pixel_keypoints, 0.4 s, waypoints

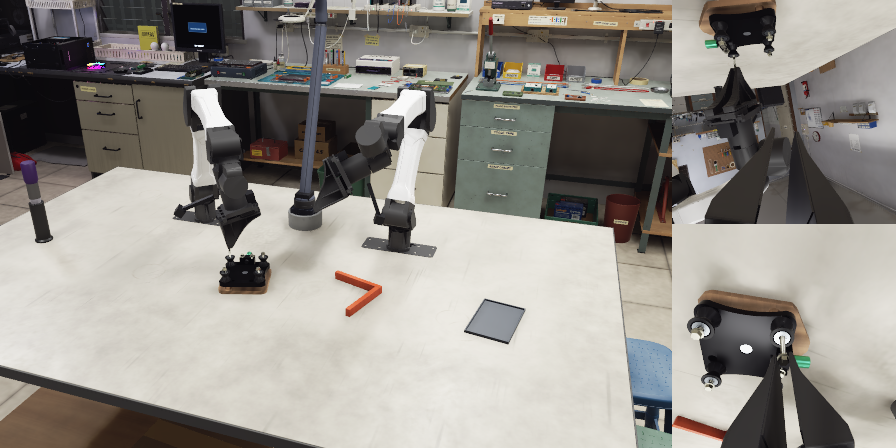R -265 48 1562, 20 87 44, -33 -36 87, 11. L -40 -37 1451, -90 44 4, -1 7 -100, 18. Camera 777, -1 -91 -41

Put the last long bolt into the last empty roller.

R379470500394536504392531499 L529440500482475500482474500
